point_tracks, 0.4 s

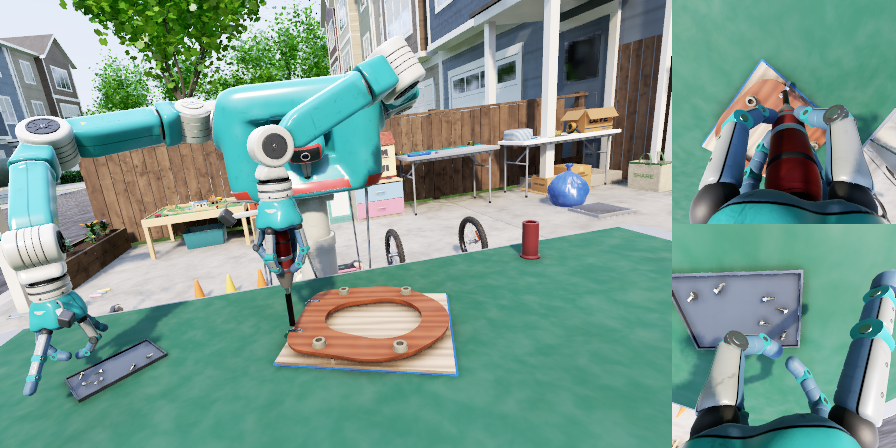R -473 243 638, 12 96 25, -99 13 -1, 9, tips 0 -11 111, 96 0 108, 0 12 111, -92 0 112. L -94 76 642, 8 96 25, -95 -1 31, 28, tips 0 24 122, 17 0 122, 0 -18 123, -24 0 122. Base. Camera 382, -12 -96 -25
0: (52.6, 297.2, 0.608)
1: (81.9, 356.5, 0.638)
2: (65.6, 358.6, 0.638)
3: (0.000, -0.011, 0.111)
4: (0.096, 0.000, 0.108)
5: (0.000, 0.012, 0.111)
6: (-0.092, 0.000, 0.112)
10: (275.6, 200.1, 0.612)
11: (271.7, 264.2, 0.649)
12: (295.5, 265.4, 0.634)
13: (0.000, 0.024, 0.122)
14: (0.017, 0.000, 0.122)
15: (0.000, -0.018, 0.123)
16: (-0.024, 0.000, 0.122)
base: (0.000, 0.000, 0.000)

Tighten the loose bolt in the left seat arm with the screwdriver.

0: (52.7, 297.1, 0.609)
1: (81.9, 356.3, 0.638)
2: (65.5, 358.5, 0.638)
6: (-0.095, 0.000, 0.109)
10: (276.0, 203.5, 0.613)
11: (275.6, 267.4, 0.649)
12: (292.0, 268.2, 0.638)
13: (0.001, -0.006, 0.103)
14: (-0.019, 0.003, 0.093)
15: (0.003, 0.018, 0.096)
16: (0.016, 0.003, 0.091)
